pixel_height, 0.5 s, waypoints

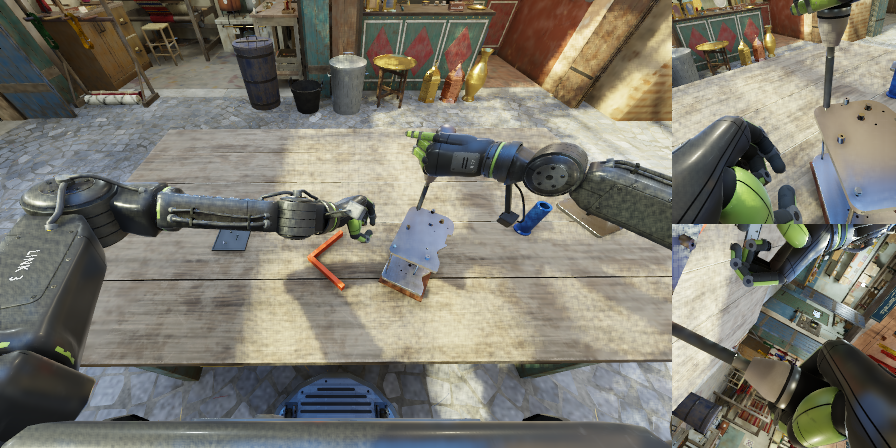R 189 290 449, -15 27 95, -98 5 -17, 0, tips 15 42 122, 21 48 125, 4 45 122, -12 47 122, -27 89 109. L 84 439 347, 56 83 -6, -31 14 -94, 5, tips 18 -32 106, 18 -61 108, 6 -43 74, -10 -41 66, -21 -40 59. Base. Head 0 50. Camera 581, 0 77 64, 100 0 0

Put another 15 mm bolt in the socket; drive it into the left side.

R422146289499500500500t508523490i497474485m500498499r500500500l500500500 L371229142500500500499t500500500i500501500m500500500r500500500l500500500 B500500500
